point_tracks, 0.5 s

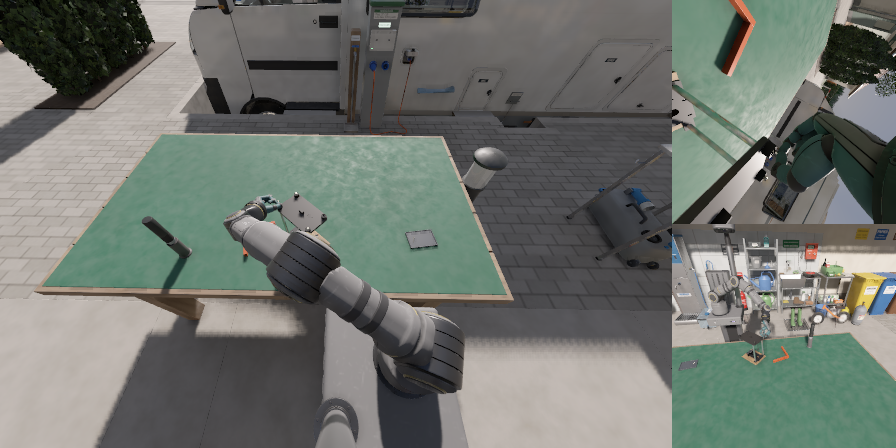R -192 -75 765, 68 -20 71, -69 -50 52, 0, tips 15 34 90, 16 44 92, 5 37 59. Base. Head 1 55. Camera 797, 0 -58 -82
0: (244.9, 206.3, 0.680)
1: (280.3, 202.5, 0.760)
2: (277.1, 199.9, 0.770)
3: (0.015, 0.034, 0.090)
4: (0.016, 0.044, 0.092)
5: (0.005, 0.037, 0.059)
base: (0.000, 0.000, 0.000)
head: (0.019, 0.958)

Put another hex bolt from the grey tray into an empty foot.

0: (245.6, 206.1, 0.683)
1: (280.8, 202.3, 0.763)
2: (277.5, 199.7, 0.773)
3: (0.015, 0.035, 0.090)
4: (0.016, 0.043, 0.091)
